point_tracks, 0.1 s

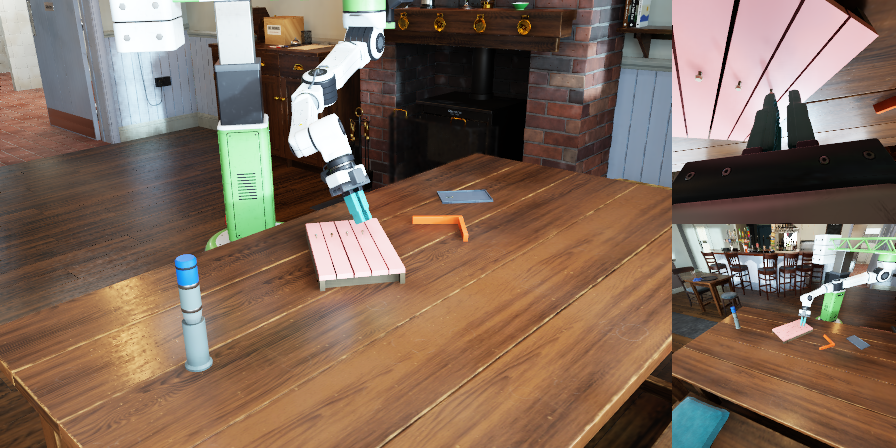R 65 -16 1557, 37 93 0, 70 -28 66, 13. Base. Camera 625, -3 -93 -36
0: (343.3, 170.7, 1.557)
1: (356.8, 218.1, 1.546)
2: (366.0, 214.5, 1.568)
base: (0.000, 0.000, 0.000)

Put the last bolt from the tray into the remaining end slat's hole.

0: (355.6, 161.4, 1.565)
1: (365.8, 209.7, 1.564)
2: (375.5, 205.5, 1.590)
